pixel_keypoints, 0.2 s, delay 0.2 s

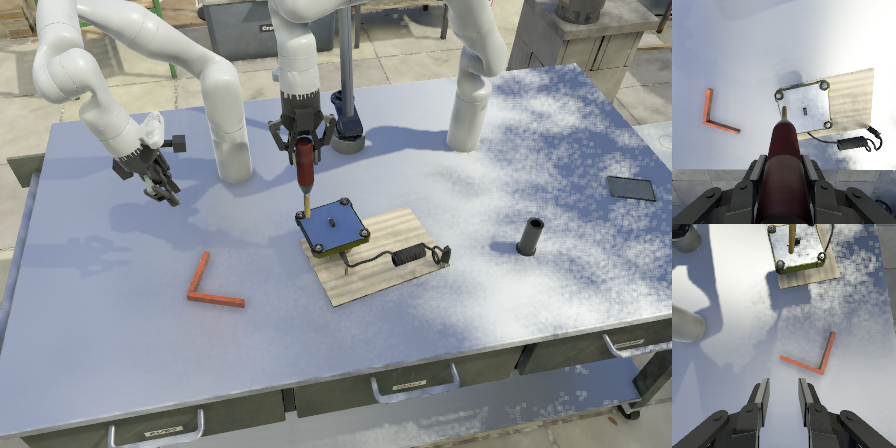R -343 -69 1172, 34 57 75, 20 73 -65, 31. L -64 -141 1151, 3 80 60, 98 -14 14, 38. Camera 1064, 0 -67 -74

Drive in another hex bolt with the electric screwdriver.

R301392500 L460311507469391505459393509
